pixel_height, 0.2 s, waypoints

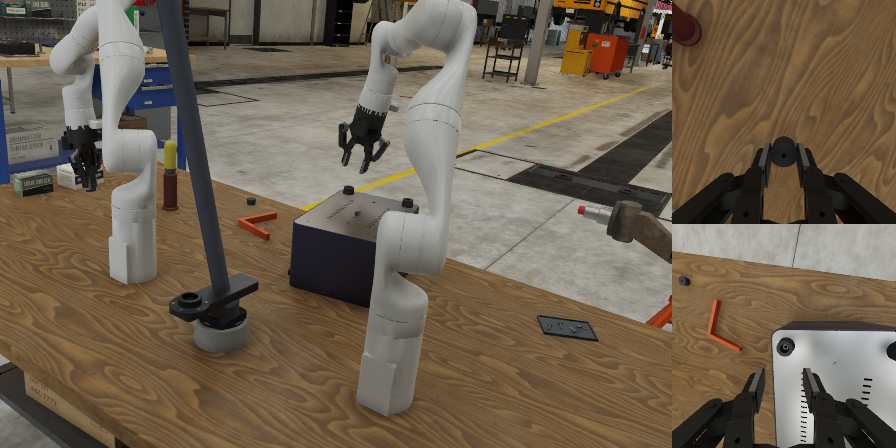R 86 378 1479, -18 98 13, 89 21 -40, 42. L -620 519 1568, 12 99 -9, -13 -7 -99, 27. Camera 627, 3 35 94, 100 -10 0

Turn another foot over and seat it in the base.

R358156264510502517500 L105174128493504488488
